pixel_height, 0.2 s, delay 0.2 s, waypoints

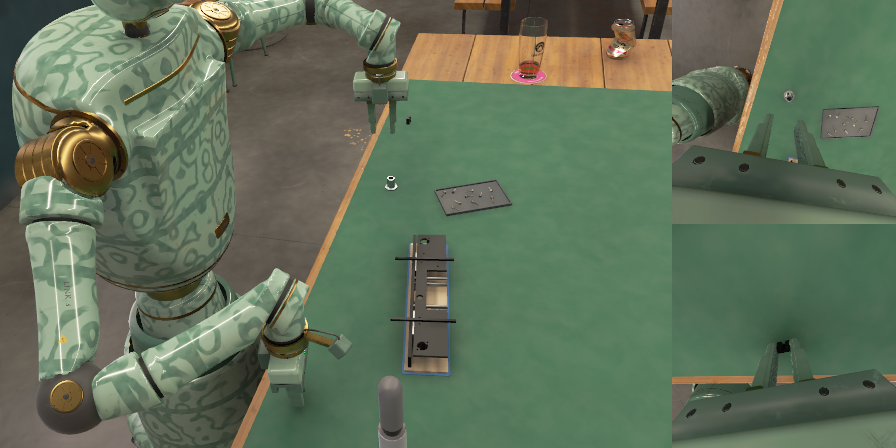R -133 834 627, 0 100 0, -6 0 -100, 18. L 43 695 1209, 0 100 -1, 99 0 -13, 31. Base. Camera 856, -5 62 78, 100 9 0

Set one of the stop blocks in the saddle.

R295380051500500500482 L382126161500500499500 B500500500
